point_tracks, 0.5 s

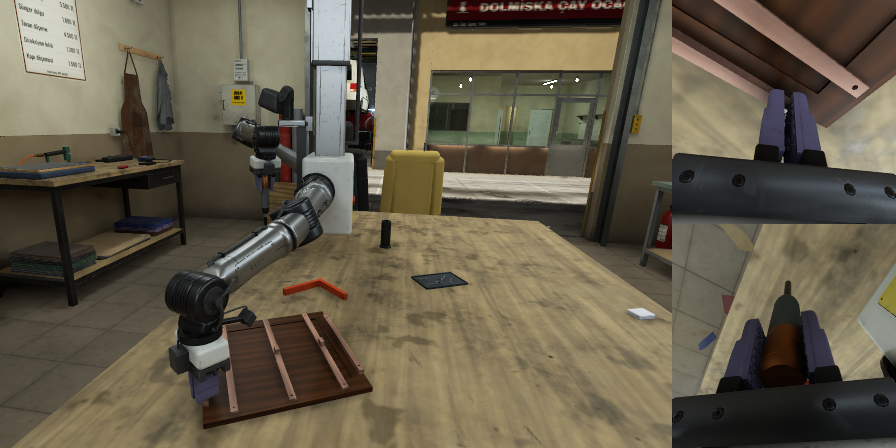R -250 -133 1349, -12 90 42, 87 -11 48, 30. L -224 282 658, -2 97 25, 69 19 -70, 5. Base. Camera 1235, 2 -97 -25
0: (264.9, 151.4, 1.299)
1: (256.6, 185.4, 1.337)
2: (270.4, 184.5, 1.361)
10: (198.9, 324.6, 0.628)
11: (207.0, 391.8, 0.649)
12: (200.4, 384.6, 0.667)
base: (0.000, 0.000, 0.000)

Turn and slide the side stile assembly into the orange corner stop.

0: (264.9, 151.2, 1.298)
1: (260.7, 184.9, 1.344)
2: (266.2, 184.5, 1.353)
10: (198.5, 324.2, 0.628)
11: (211.6, 387.1, 0.659)
12: (195.6, 388.2, 0.656)
